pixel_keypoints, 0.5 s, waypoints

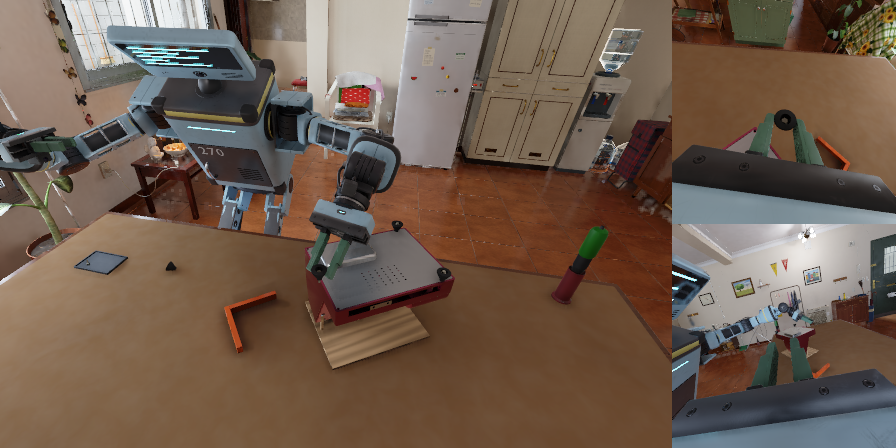R -619 -182 740, 98 5 -20, -20 54 -82, 18. L -26 81 591, -40 88 -26, -88 -28 38, 28. Base. Camera 649, 3 -83 -55

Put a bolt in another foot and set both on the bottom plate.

R188379499236375499222383499 L524507513500592491509597512 B500500500
